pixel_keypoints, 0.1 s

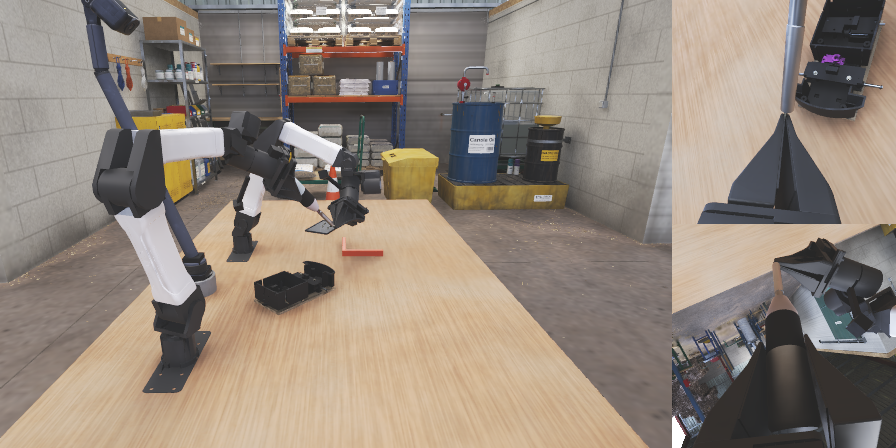R -102 -74 1048, 81 27 52, -32 -54 78, 36. L 0 1 1149, -8 81 -58, -74 34 58, 1. Camera 498, -1 -96 -30

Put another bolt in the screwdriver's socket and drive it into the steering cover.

R415432500461461504456449496 L502450500495502503504496497
